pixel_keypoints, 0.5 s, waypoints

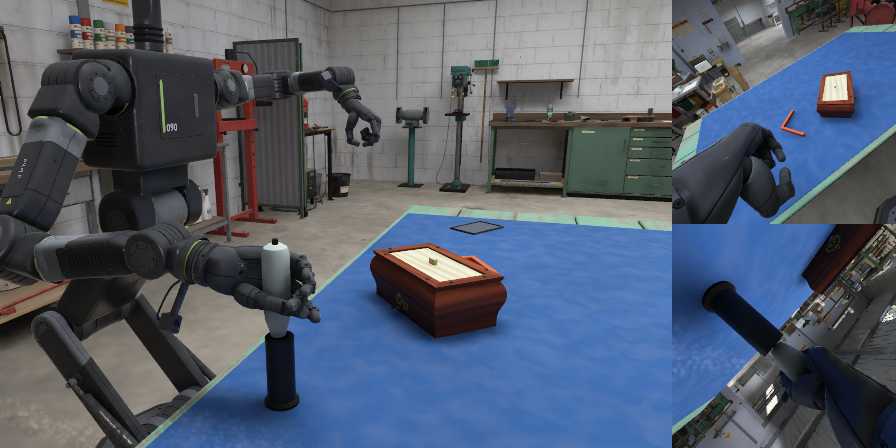R -54 107 610, 56 27 -79, 81 5 59, 0, tips 18 67 115, 21 78 126, 4 42 122, -12 59 120, -28 66 108. L 67 -202 1350, -12 99 1, -86 -11 50, 2, tips 17 -35 106, 18 -59 108, 7 -44 74, -10 -41 66, -21 -39 60. Base. Camera 401, -1 -97 -24

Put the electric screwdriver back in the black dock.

R413582502447637502461636502t501519487i500495500m501492496r500500500l499501500 L529320500521386499526386502t500500500i500500500m500500499r500500499l500499499 B500500500
